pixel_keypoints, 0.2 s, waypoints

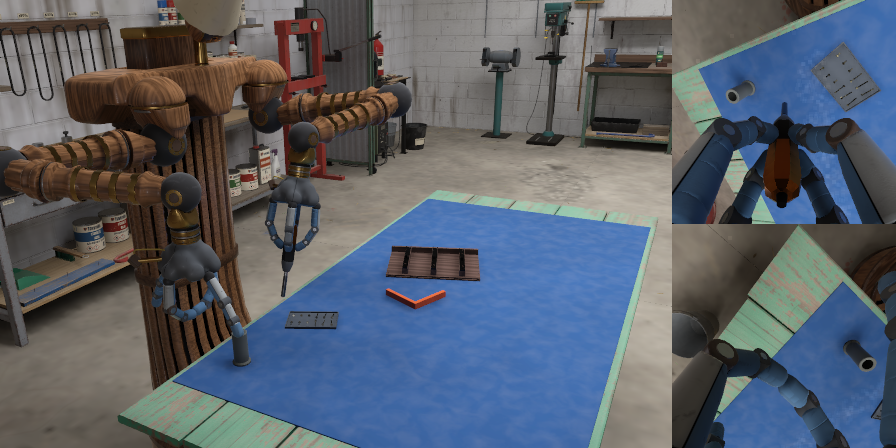R -305 203 1344, 3 94 33, 58 -28 77, 0, tips 0 -9 159, 128 0 171, 0 6 157, -127 0 172. L -123 52 1650, -14 98 12, 4 -12 99, 25, tips 0 20 179, 22 0 178, -1 -24 179, -23 0 179. Base. Camera 866, -3 -94 -33

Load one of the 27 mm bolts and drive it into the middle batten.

R369558534369634532379628534t500496505i518500487m500507507r484500489 L474454524467518516465519526t499476485i468502478m500536476r534500477 B500500500
